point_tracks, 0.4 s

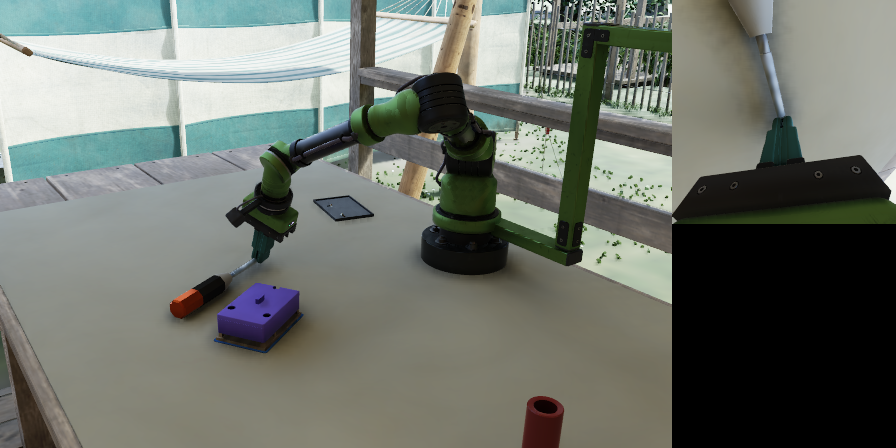R -144 56 1324, -22 75 63, -82 -49 29, 2. Camera 548, 1 -94 -35
0: (270.2, 204.4, 1.249)
1: (264.5, 255.2, 1.321)
2: (255.4, 249.4, 1.327)

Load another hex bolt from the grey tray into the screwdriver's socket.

0: (268.2, 205.6, 1.243)
1: (264.0, 255.1, 1.318)
2: (254.4, 249.1, 1.325)
